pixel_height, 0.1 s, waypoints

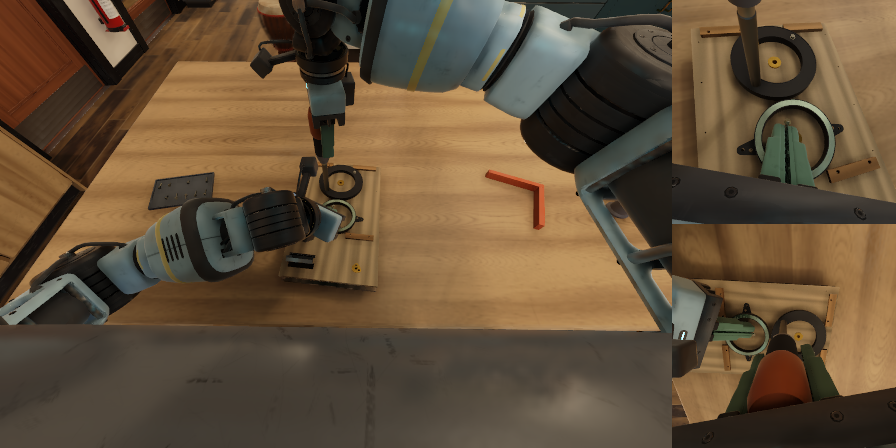R -18 297 356, 1 100 0, -16 0 99, 37. L -13 427 285, 33 75 57, 86 0 -50, 2. Base. Camera 476, 0 86 52, 100 0 0

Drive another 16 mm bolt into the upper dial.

R329145168499501500490 L329214037498500502498 B500500500
